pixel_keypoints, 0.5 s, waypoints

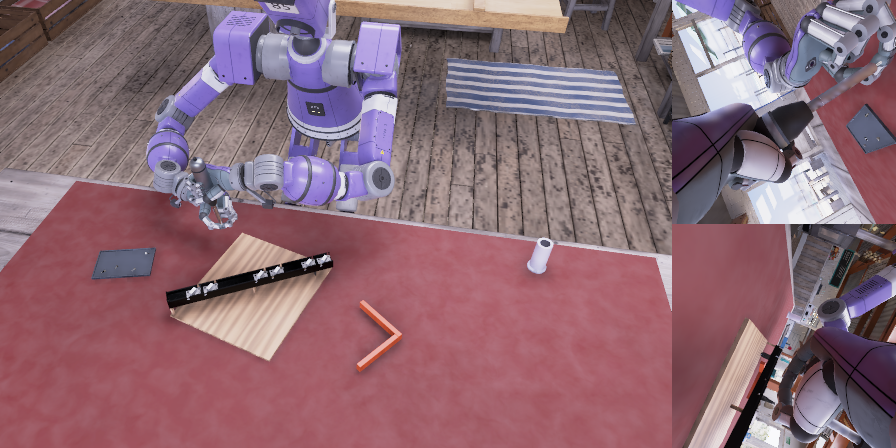R -291 12 1422, 34 82 -47, 94 -25 25, 0, tips 18 40 106, 20 50 107, 7 44 64, -10 42 57. L -360 -56 1297, -82 55 -17, 51 55 -67, 0, tips 36 -65 102, 20 -36 70, 6 -35 69, -9 -32 65. Base. Camera 1082, -1 -72 -70

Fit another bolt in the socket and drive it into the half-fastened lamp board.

R377451500t500503498i500498499m500500501r500500500 L391422498349465499347459499t497494497i501492486m499491490r500489488 B500500500
